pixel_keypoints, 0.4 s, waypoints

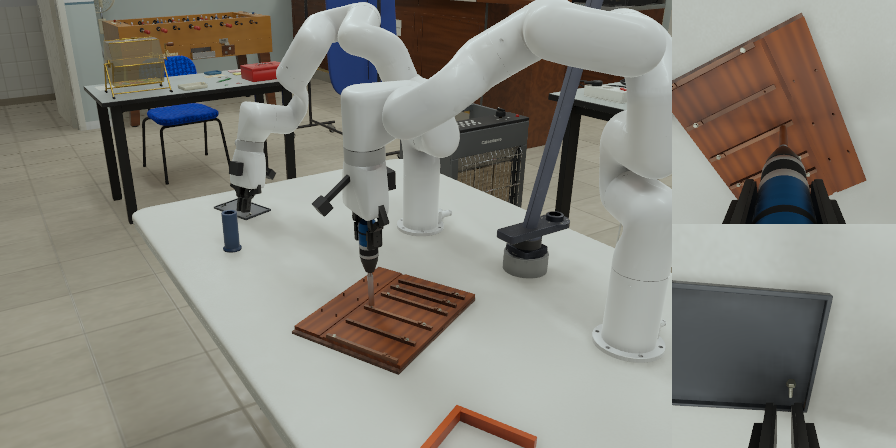R -260 -60 1831, -13 97 20, 79 22 -58, 10. L 61 16 1237, 6 89 46, -48 -37 79, 37. Camera 688, -3 -92 -39

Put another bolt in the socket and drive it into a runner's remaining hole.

L528429502525507498539521504
